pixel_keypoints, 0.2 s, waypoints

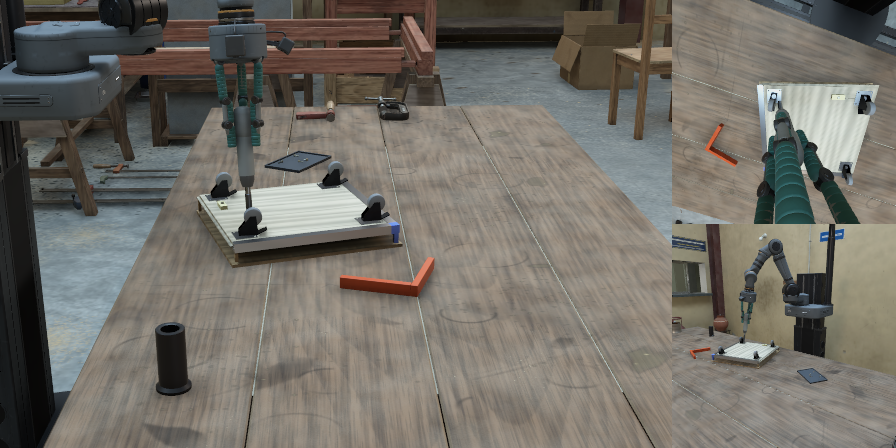R -163 -152 1787, 5 98 17, -87 -4 48, 33. Base. Camera 649, -1 -94 -33

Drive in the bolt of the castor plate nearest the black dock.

R403270501416371503398371499
